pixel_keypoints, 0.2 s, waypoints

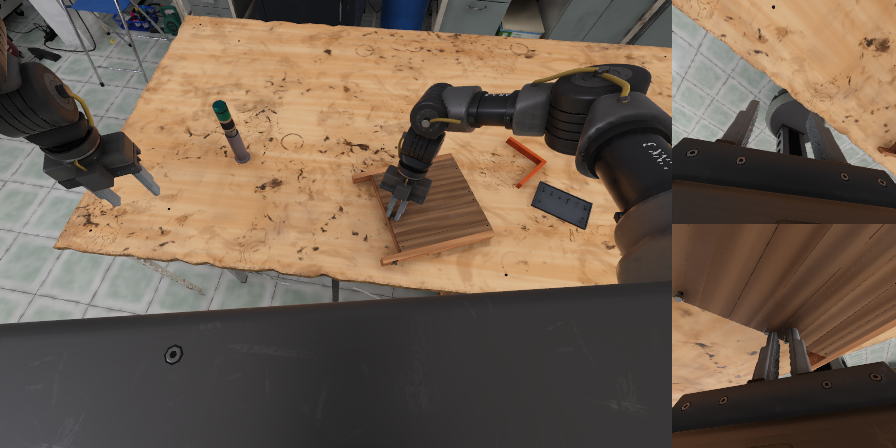R 153 -28 765, -17 71 68, 90 40 -19, 13. L -373 -57 533, 0 44 90, 95 -29 15, 60. Base. Camera 724, 0 -44 -90

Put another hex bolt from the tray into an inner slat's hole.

R576423485554476489565483489 L248388500 B500500500
